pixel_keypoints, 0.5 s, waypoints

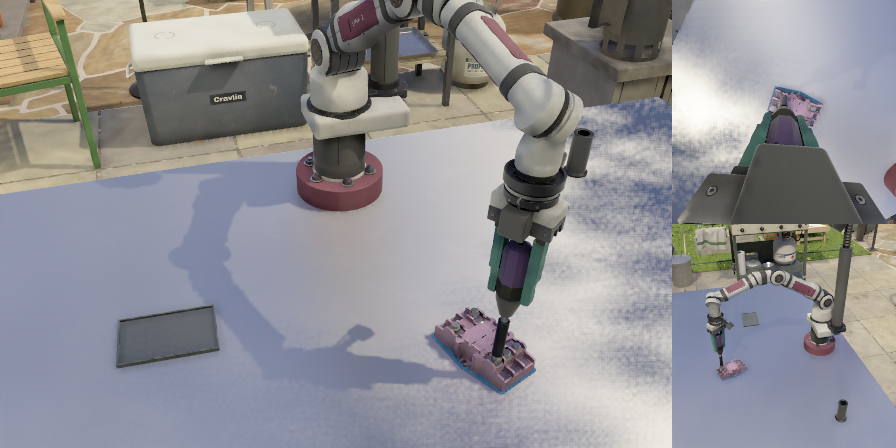R 223 82 863, -2 83 56, -78 -36 51, 34. Camera 744, -1 -80 -59

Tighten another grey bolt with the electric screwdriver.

R688481504688609507657588501
